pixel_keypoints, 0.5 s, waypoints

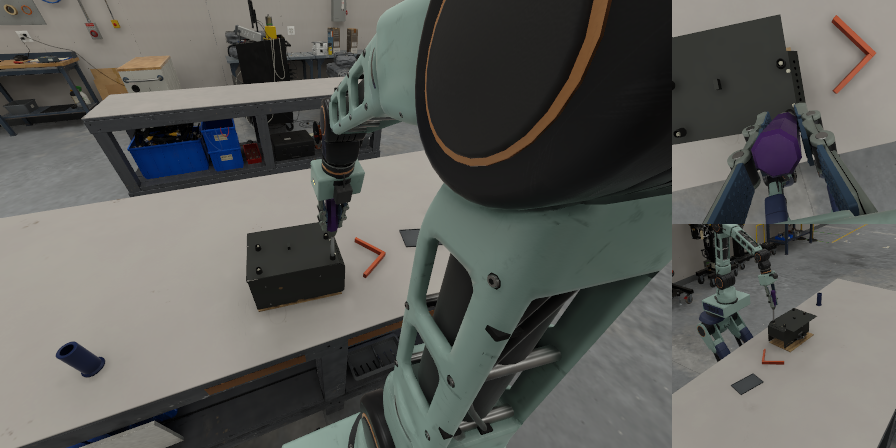R -11 -7 634, -8 57 82, 95 -21 24, 27. Base. Camera 691, 0 -76 -65

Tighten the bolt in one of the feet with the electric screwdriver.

R499448507491498510498495500 B500500500
